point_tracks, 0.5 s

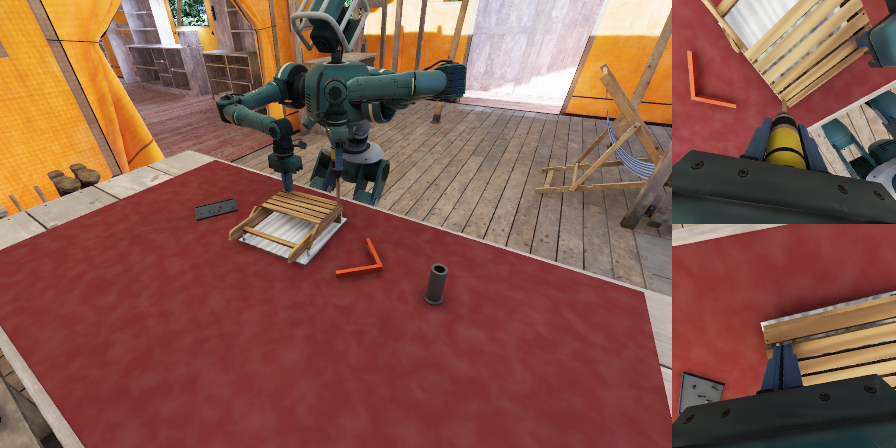R -170 -131 1077, 2 82 57, 88 26 -41, 2. L 5 -187 926, 3 82 57, -18 -56 81, 34. Base. Camera 598, -2 -82 -57
0: (283.3, 154.7, 1.008)
1: (284.9, 185.8, 1.082)
2: (289.9, 187.1, 1.073)
10: (335.6, 122.9, 0.857)
11: (334.9, 159.0, 0.948)
12: (338.1, 165.9, 0.904)
base: (0.000, 0.000, 0.000)

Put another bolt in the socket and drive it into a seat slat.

0: (281.8, 153.8, 1.007)
1: (284.0, 185.1, 1.080)
2: (289.2, 186.5, 1.070)
10: (326.2, 114.2, 0.849)
11: (327.3, 153.4, 0.926)
12: (328.3, 155.9, 0.910)
